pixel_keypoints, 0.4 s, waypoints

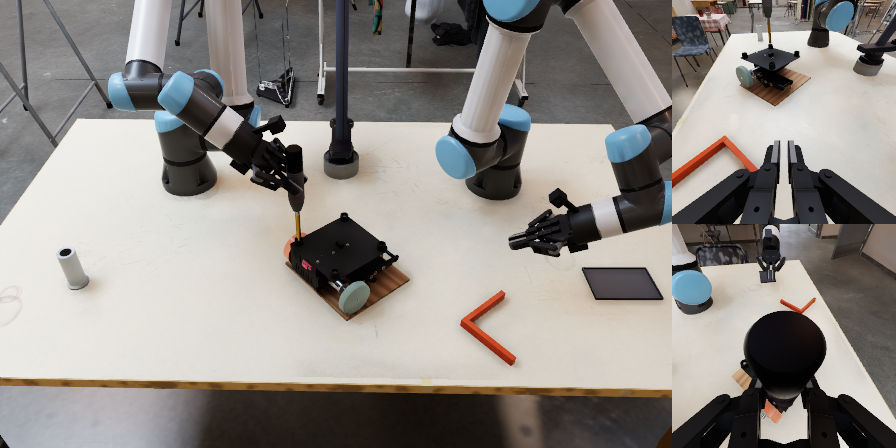R -85 -87 1137, 77 57 28, -20 63 -75, 33. L 389 35 1190, -85 27 45, 19 -63 75, 8. Camera 937, 0 -76 -65

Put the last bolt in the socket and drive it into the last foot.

R410381501460427499455446506 L742500500683516502683532498
